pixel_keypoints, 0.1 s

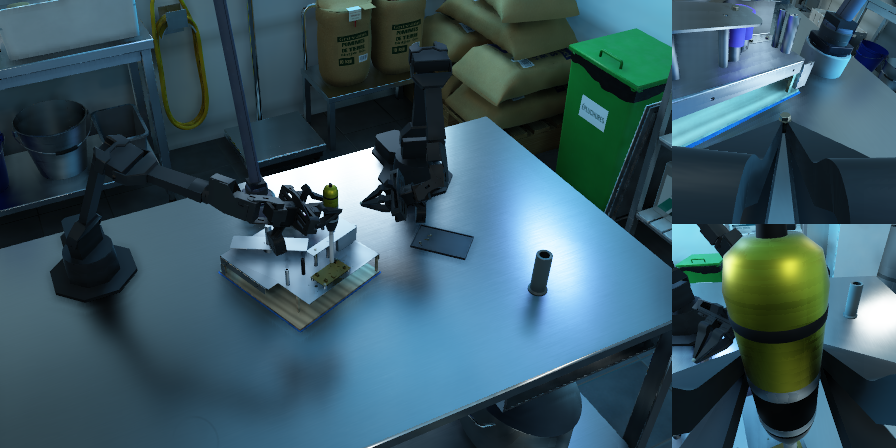R -6 -36 1714, 85 -2 53, 45 55 -70, 34. L 77 -52 1992, -90 26 35, 2 -77 63, 2. Camera 1308, -1 -78 -63

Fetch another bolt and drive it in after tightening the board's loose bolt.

R455468510494457510505473514 L571450500528466499528472501
